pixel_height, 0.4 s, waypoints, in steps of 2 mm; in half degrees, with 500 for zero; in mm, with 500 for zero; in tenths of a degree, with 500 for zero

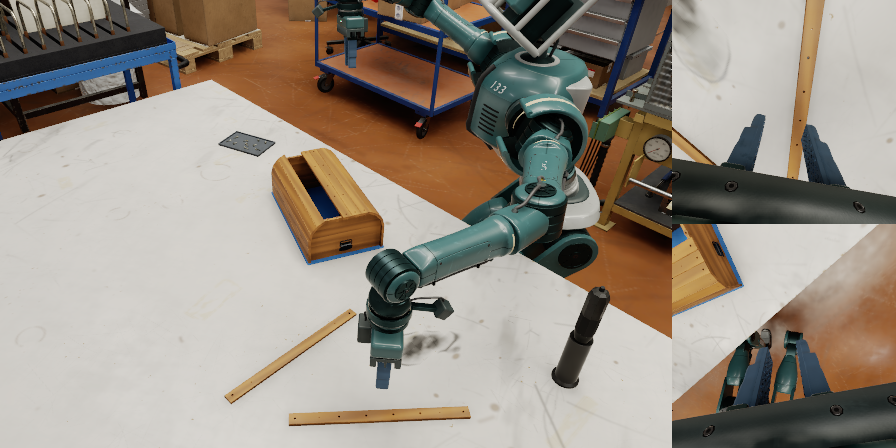R 48 545 1459, 4 99 -16, -22 17 96, 27. L 88 734 578, 0 100 0, -10 0 -99, 40. Base. Camera 1586, 1 60 80, 100 -1 0

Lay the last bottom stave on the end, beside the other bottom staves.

R350061520500500500500 L380407393500482500500 B500500500
